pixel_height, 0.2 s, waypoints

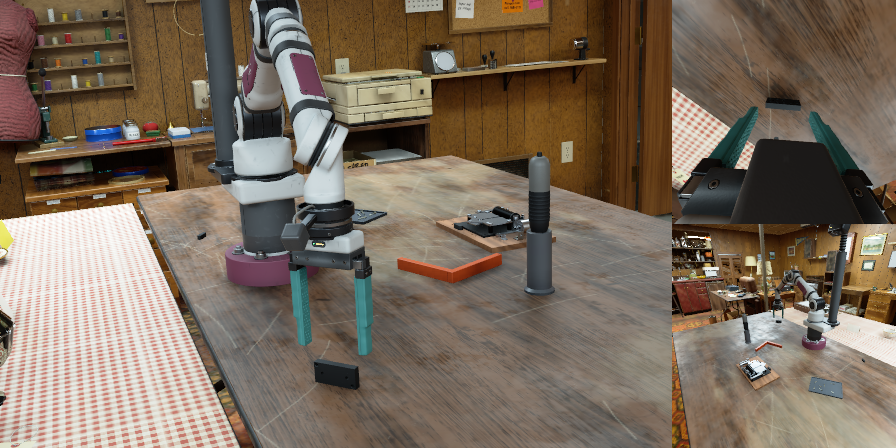R -29 388 939, 0 100 -2, 86 -1 -51, 76. Camera 450, -2 25 97, 100 7 0

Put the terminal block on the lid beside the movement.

R335337063492500506498
